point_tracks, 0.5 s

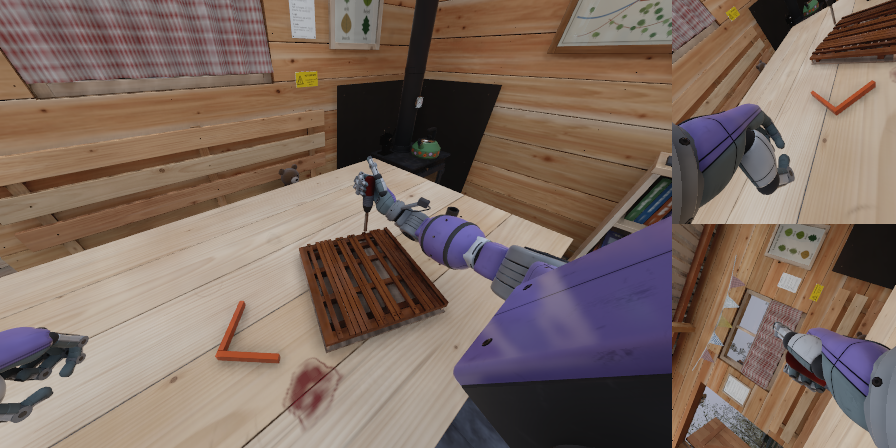R 41 -120 618, -93 -20 -32, -6 -76 65, 0, tips 66 95 79, 22 38 77, 5 37 74, -12 35 68. L -392 229 318, -1 80 60, -12 59 -80, 4, tips 17 -33 106, 18 -61 108, 6 -44 74, -10 -40 66. Base. Head -38 37. Camera 517, 0 -80 -60
0: (387.0, 190.0, 0.656)
1: (350.2, 181.7, 0.612)
2: (349.5, 177.1, 0.625)
3: (0.066, 0.095, 0.079)
4: (0.022, 0.038, 0.077)
5: (0.005, 0.037, 0.074)
6: (-0.012, 0.035, 0.068)
10: (-20.6, 343.4, 0.246)
11: (49.2, 394.2, 0.308)
12: (67.8, 374.6, 0.327)
13: (0.017, -0.033, 0.106)
14: (0.018, -0.061, 0.108)
15: (0.006, -0.044, 0.074)
16: (-0.010, -0.040, 0.066)
base: (0.000, 0.000, 0.000)
head: (-0.661, 0.648)

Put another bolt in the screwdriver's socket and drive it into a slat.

0: (387.0, 190.8, 0.658)
1: (350.3, 182.7, 0.614)
2: (349.6, 178.2, 0.627)
3: (0.064, 0.096, 0.079)
4: (0.022, 0.038, 0.070)
5: (0.005, 0.039, 0.066)
6: (-0.011, 0.037, 0.062)
10: (-21.0, 343.6, 0.246)
11: (49.0, 394.5, 0.308)
12: (67.7, 374.8, 0.327)
14: (0.017, -0.061, 0.108)
15: (0.006, -0.044, 0.073)
